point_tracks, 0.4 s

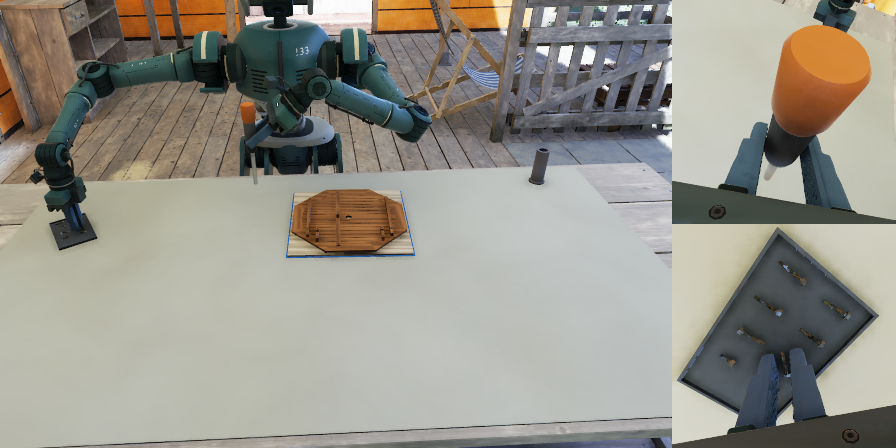R -711 1 1415, 2 84 55, 9 -55 83, 12. L -207 -208 1268, -77 60 21, -21 -55 81, 29. Base. Camera 793, -1 -83 -55
0: (62.0, 184.8, 1.350)
1: (72.7, 226.5, 1.402)
2: (78.7, 220.0, 1.429)
10: (287.4, 106.8, 1.244)
11: (249.8, 134.3, 1.288)
12: (251.4, 142.6, 1.249)
base: (0.000, 0.000, 0.000)

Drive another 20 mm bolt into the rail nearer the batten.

0: (62.7, 186.9, 1.353)
1: (73.3, 228.3, 1.405)
2: (79.3, 221.9, 1.432)
10: (287.5, 106.5, 1.244)
11: (250.3, 136.4, 1.276)
12: (251.0, 139.8, 1.260)
